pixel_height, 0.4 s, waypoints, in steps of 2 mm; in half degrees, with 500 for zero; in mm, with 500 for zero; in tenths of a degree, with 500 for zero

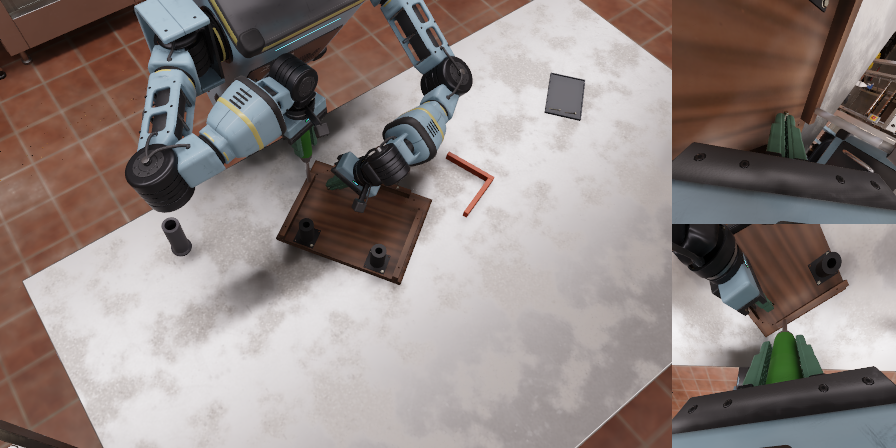R -59 1018 758, 7 100 -2, -66 3 -75, 33. L 1 1171 757, -58 77 26, -71 -64 30, 1. Base. Camera 1961, 1 88 48, 100 -1 0

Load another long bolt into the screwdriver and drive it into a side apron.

R305148466507524497467 L332187385501498497499 B500500500
